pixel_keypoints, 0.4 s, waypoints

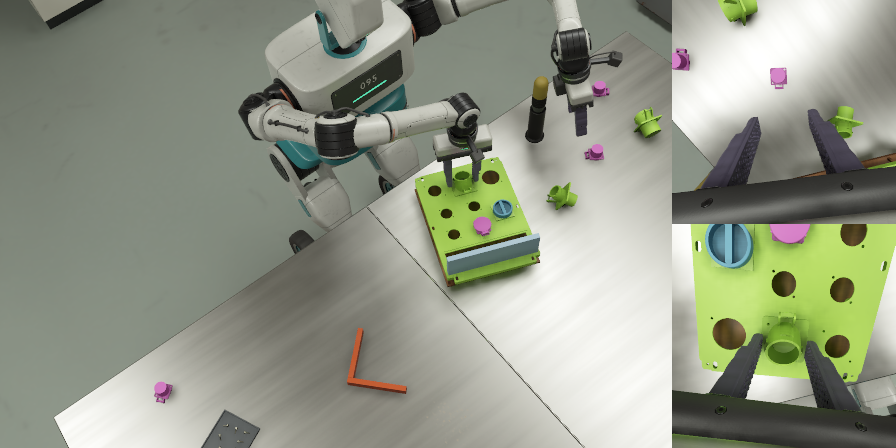R 310 -113 1911, 14 52 84, -98 21 3, 54. L 565 -245 1822, 29 49 82, 9 84 -53, 61. Base. Camera 1663, -14 -52 -85

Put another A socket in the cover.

R624379491639418492610428492 L736295500742364500734324500 B500500500
